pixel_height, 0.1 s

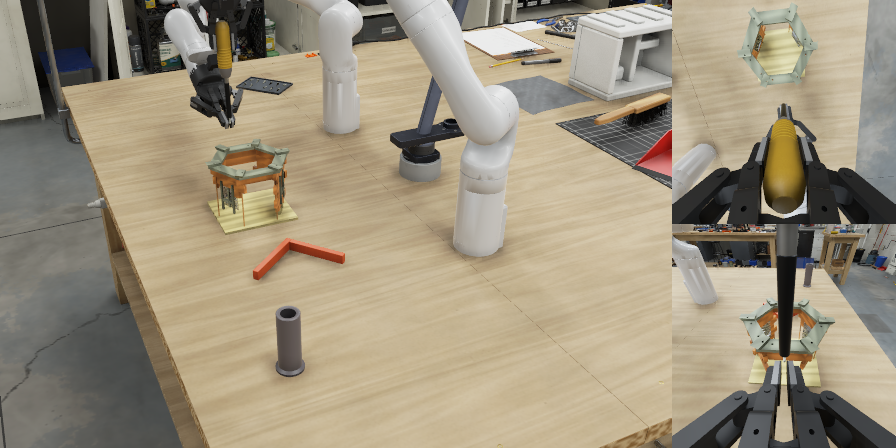R -247 661 1575, 40 42 -81, -90 0 -45, 7. L -237 474 1551, 0 100 0, -95 0 -30, 30. Camera 827, 0 51 86, 100 0 0

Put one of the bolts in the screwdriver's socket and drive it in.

R226120159500500500510 L224038353500508500470
